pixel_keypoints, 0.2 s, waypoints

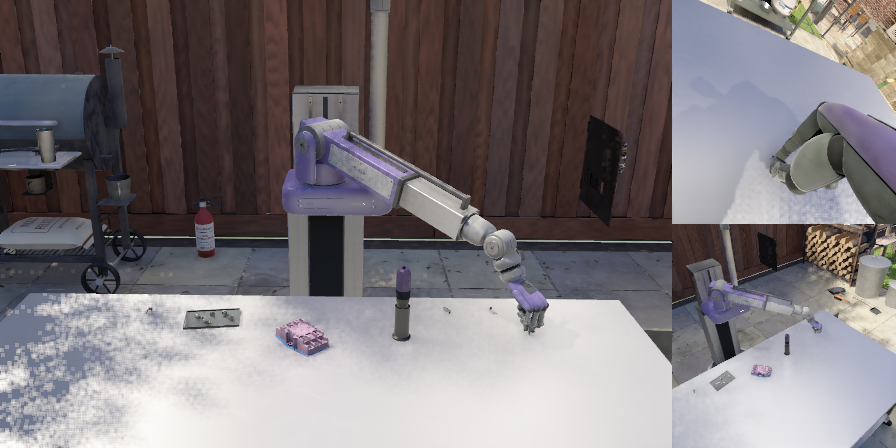R 501 267 1731, -4 92 38, 69 30 -66, 0, tips 16 41 123, 17 56 121, 6 37 87, -8 31 78, -18 32 70. Base. Camera 877, 0 -94 -35

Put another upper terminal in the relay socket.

R698591500t500510496i501493498m500498496r500499496l501499496 B500500500
